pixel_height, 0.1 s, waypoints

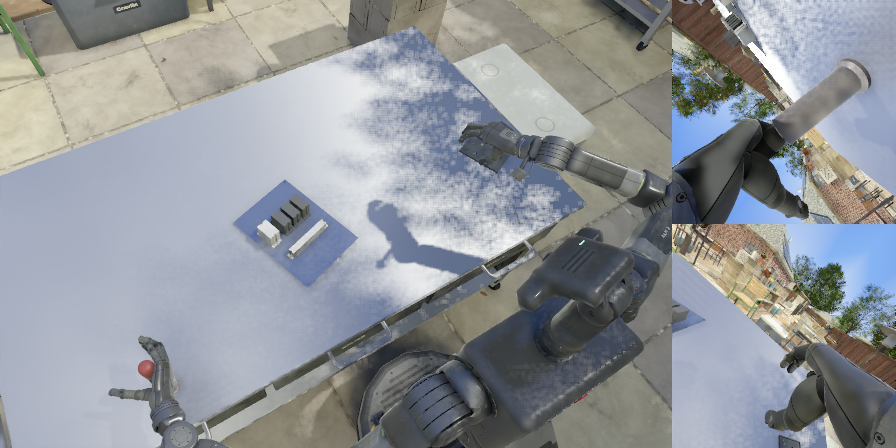R 417 987 811, -30 91 30, -64 -42 64, 66, tips 15 6 124, 24 87 125, 6 87 125, -10 41 66, -21 40 59. L -416 1101 247, -94 9 34, -35 -13 -93, 96, tips 15 12 123, 21 -106 124, 4 -106 125, -13 -107 122, -28 -104 102. Base. Camera 1244, 4 87 50, 100 -4 0

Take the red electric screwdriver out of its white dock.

R473149257500500500499t500500500i500499500m500499500r500500499l500500500 L129367143500500499500t500500500i500500500m500500500r500500500l500501500 B500500500
